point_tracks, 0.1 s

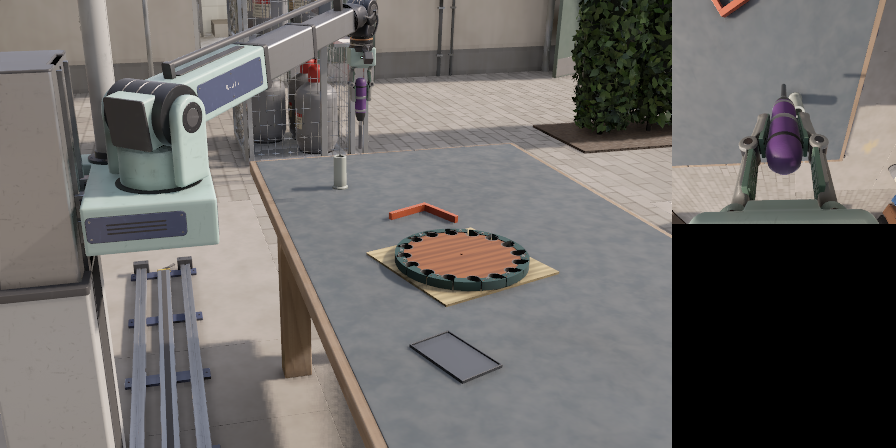R 69 -361 2085, 0 93 38, -98 8 -20, 32. Base. Camera 728, -1 -93 -37
0: (360.2, 51.1, 2.040)
1: (368.5, 94.0, 2.090)
2: (350.7, 94.8, 2.080)
base: (0.000, 0.000, 0.000)

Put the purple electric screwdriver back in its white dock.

0: (345.9, 49.4, 2.092)
1: (352.5, 91.3, 2.142)
2: (338.4, 91.9, 2.134)
